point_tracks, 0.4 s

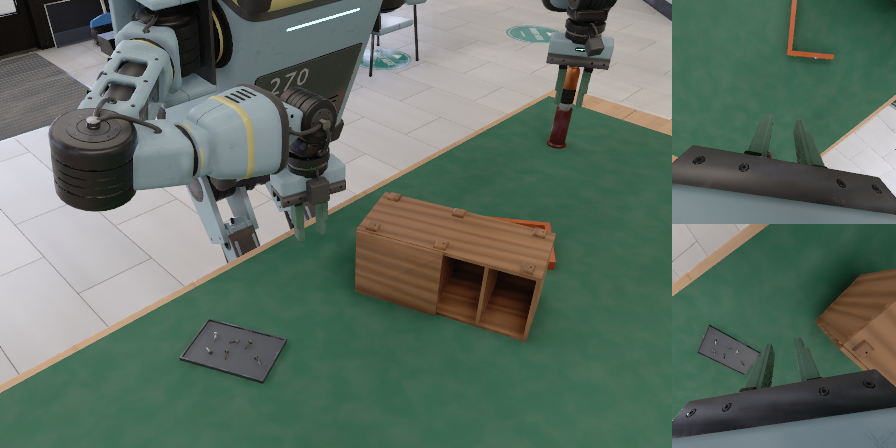R -43 9 1026, 1 81 58, 88 -28 38, 28. L 459 -247 1211, 1 82 57, -94 -18 27, 29. Base. Camera 752, -1 -82 -58
0: (306.8, 166.1, 0.957)
1: (296.2, 232.5, 1.017)
2: (322.3, 224.3, 1.035)
10: (581.4, 37.3, 1.142)
11: (554.9, 96.1, 1.218)
12: (581.0, 99.3, 1.204)
base: (0.000, 0.000, 0.000)

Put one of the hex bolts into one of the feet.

0: (254.0, 201.9, 0.922)
1: (245.2, 265.6, 0.989)
2: (275.2, 262.5, 0.995)
10: (581.4, 37.3, 1.142)
11: (554.8, 96.1, 1.218)
12: (581.0, 99.3, 1.204)
